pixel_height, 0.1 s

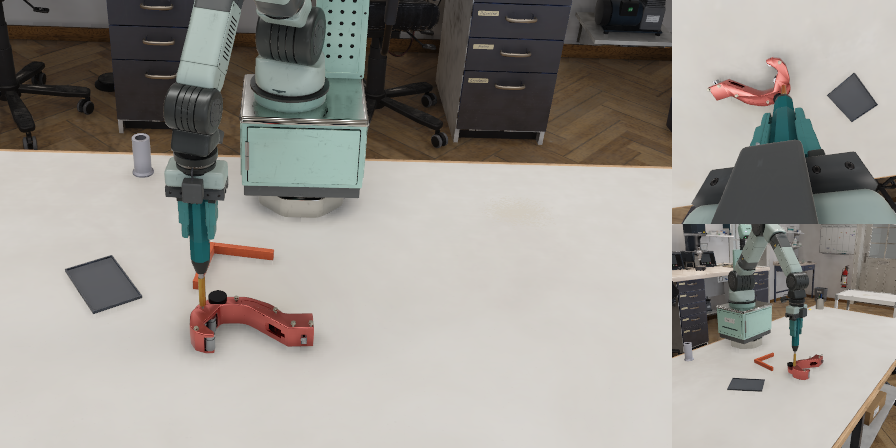R -185 875 1268, 1 100 0, -100 1 5, 32. Camera 1091, 3 56 83, 100 -5 0

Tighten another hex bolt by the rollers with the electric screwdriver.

R198228214500500500468
